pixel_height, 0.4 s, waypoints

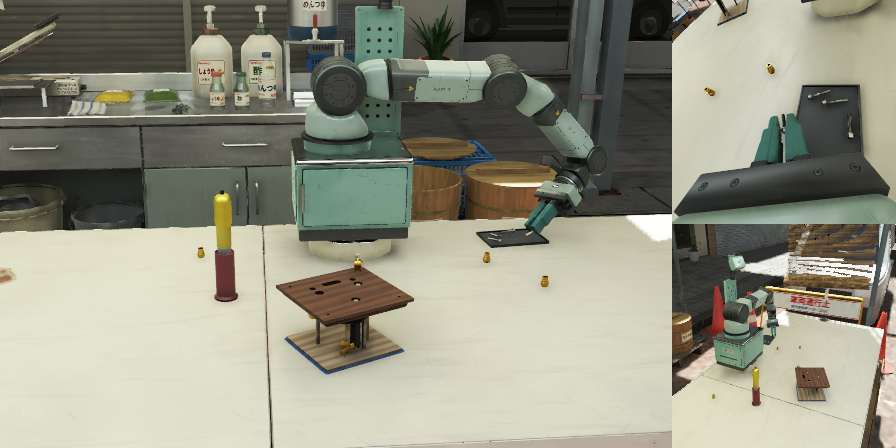R 470 659 1868, -64 59 -49, -53 13 84, 11. Camera 707, 0 33 94, 100 -1 0

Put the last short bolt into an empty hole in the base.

R526228069476545472489
